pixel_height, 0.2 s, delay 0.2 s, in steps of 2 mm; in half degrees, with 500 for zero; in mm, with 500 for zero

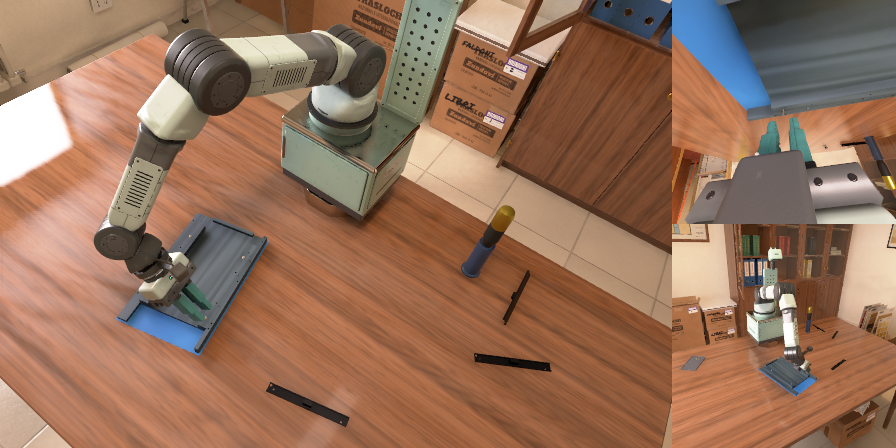R -166 883 456, 57 79 -22, 36 0 93, 18. Camera 1703, 10 78 62, 99 -12 0

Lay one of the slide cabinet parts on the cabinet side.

R220318427507500519511
